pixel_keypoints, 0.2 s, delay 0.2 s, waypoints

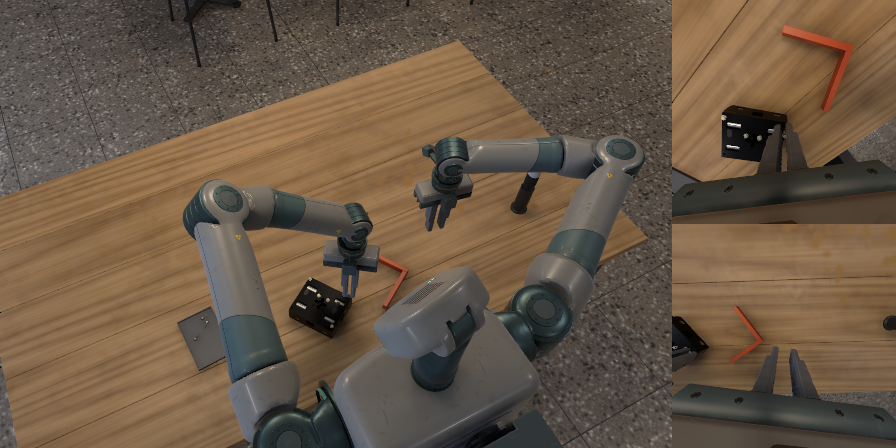R 252 0 1488, 0 56 83, 96 -23 16, 21. L 34 171 1488, -2 68 74, 99 12 -9, 8. Base. Camera 1403, 1 -56 -83

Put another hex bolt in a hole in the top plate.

R604456500590501500604496500 L514555501517599502509598501 B501500500
